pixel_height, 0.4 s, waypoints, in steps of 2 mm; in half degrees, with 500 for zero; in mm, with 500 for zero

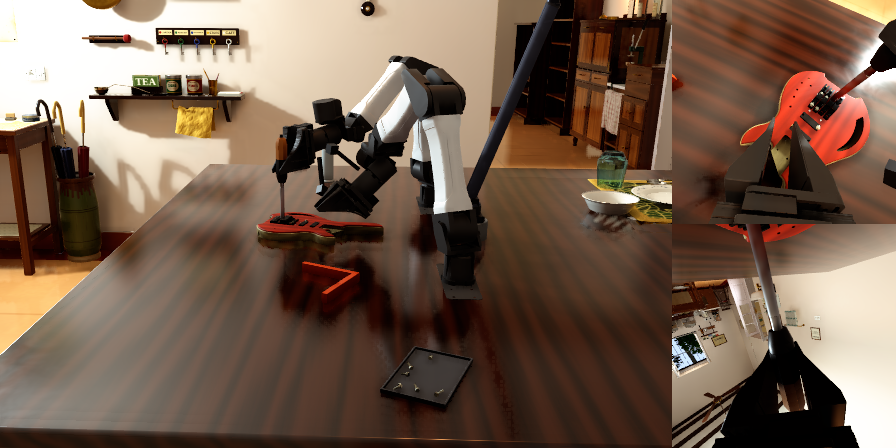R -137 347 1634, -72 14 -68, 68 0 -73, 27. L -36 420 1568, -71 68 -18, -22 2 97, 24. Camera 1262, 0 28 96, 100 -1 0

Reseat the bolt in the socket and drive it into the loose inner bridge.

R279169458500500499490 L319205422500500499501
